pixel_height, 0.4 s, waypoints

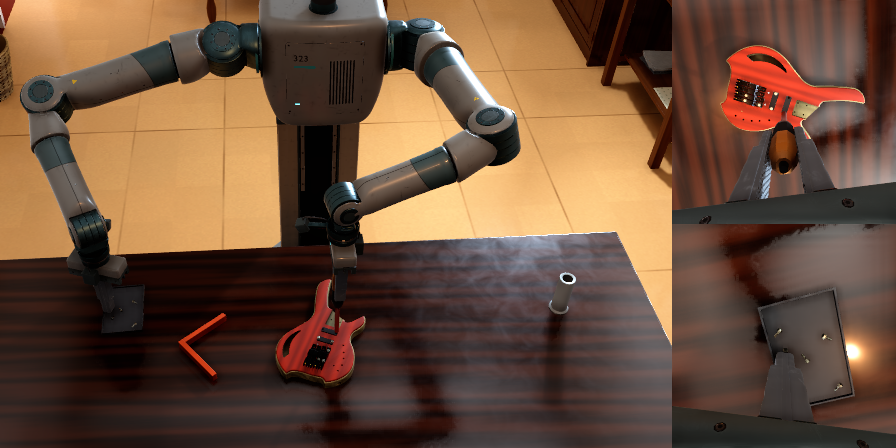R -514 1527 1302, 0 100 0, 97 0 -26, 0. L 41 1365 1222, -1 100 0, -11 -1 99, 27. Base. Camera 1547, 2 69 72, 100 -3 0

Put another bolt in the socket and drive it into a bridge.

R109302020 L338288182500500500473 B500500500
